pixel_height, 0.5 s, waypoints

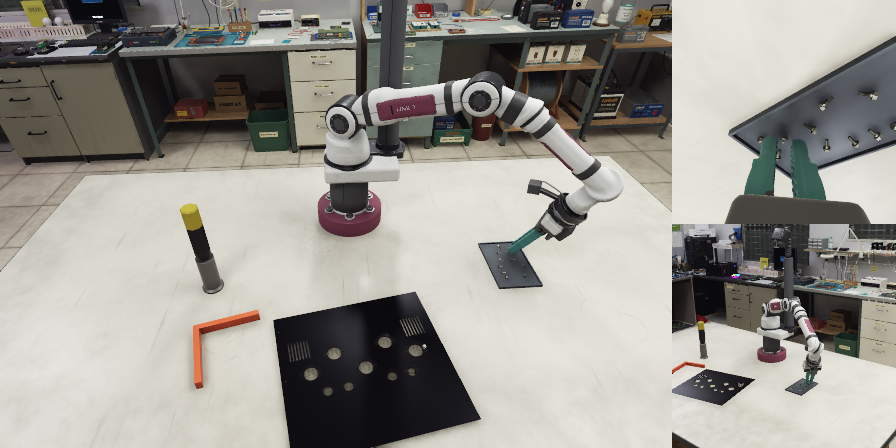R 400 646 716, -36 88 30, -64 0 -77, 11. Camera 675, -2 62 78, 100 3 0

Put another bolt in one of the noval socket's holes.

R511249017500499500499
